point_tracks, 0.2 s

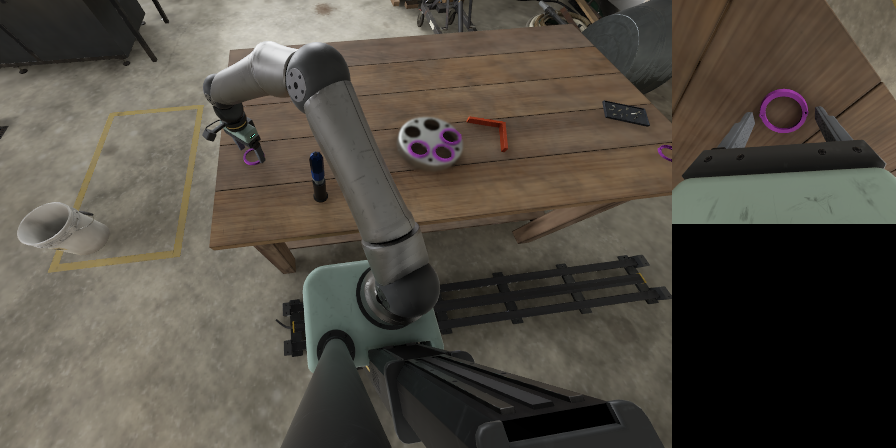R -292 -247 775, 1 40 92, -81 -53 24, 88. Base. Camera 632, 0 -40 -91
0: (236.2, 123.5, 0.665)
1: (262.0, 158.7, 0.762)
2: (239.4, 144.5, 0.787)
base: (0.000, 0.000, 0.000)

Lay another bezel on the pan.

0: (237.6, 126.3, 0.674)
1: (262.8, 160.8, 0.771)
2: (240.6, 146.5, 0.797)
